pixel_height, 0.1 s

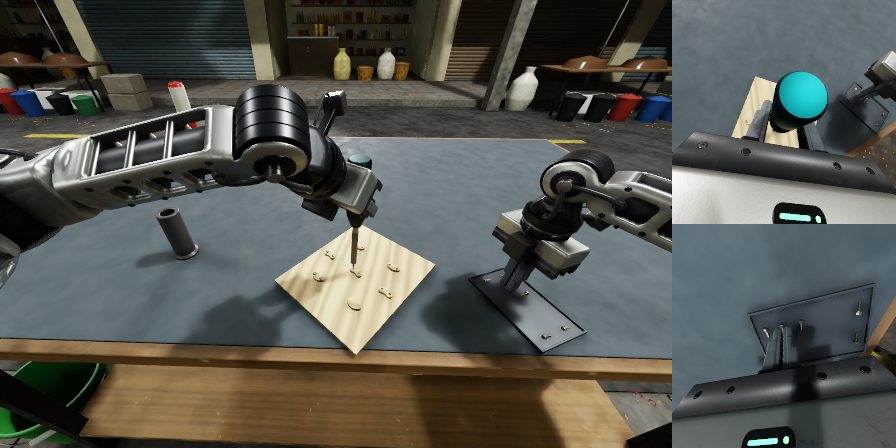R 316 362 303, 0 100 0, 33 0 -95, 2. L 36 219 339, 44 71 56, 79 0 -61, 35. Base. Camera 377, 0 61 80, 100 0 0

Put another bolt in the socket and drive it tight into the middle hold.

R510281015500500500501 L358205153500500500465 B500500500
